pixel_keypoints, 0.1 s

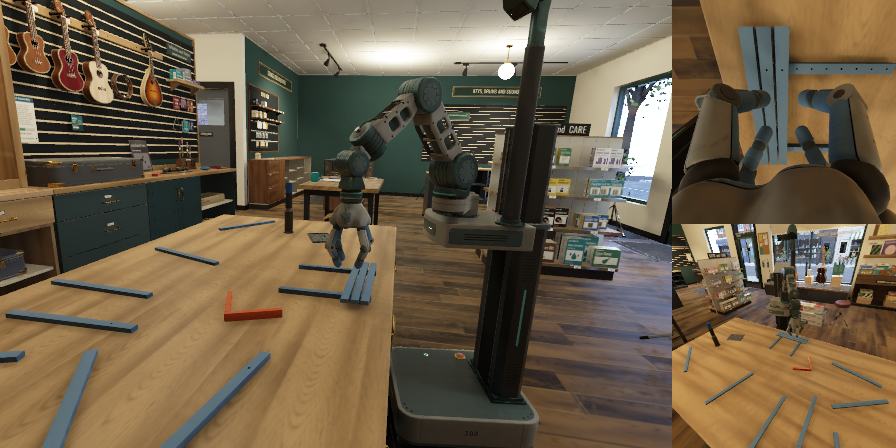R 38 97 983, -2 98 20, -57 -18 80, 56, tips 0 -37 157, 38 0 158, 0 37 157, -37 0 157. Base. Camera 398, 4 -98 -21

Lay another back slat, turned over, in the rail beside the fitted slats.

R515485496522555493504543500t500500501i500500500m500501501r500500500 B500500500
